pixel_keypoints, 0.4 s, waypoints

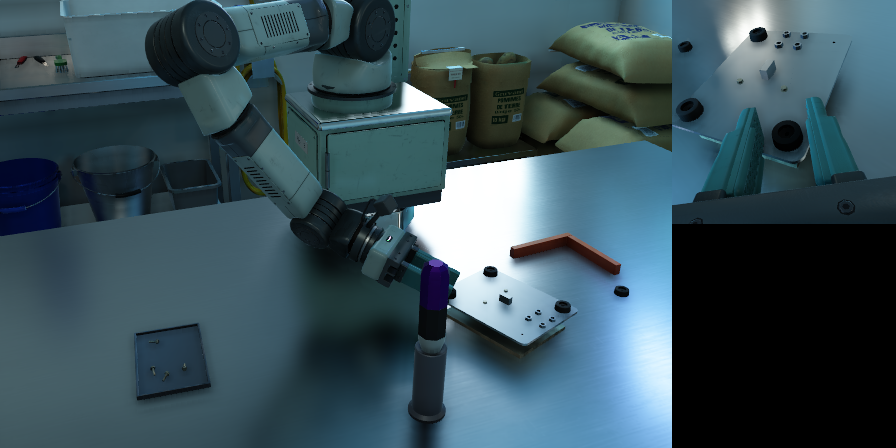R 168 92 1049, 87 45 -18, -38 41 -83, 34. Camera 1364, -1 -90 -44

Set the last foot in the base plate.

R544517489618559497610587492
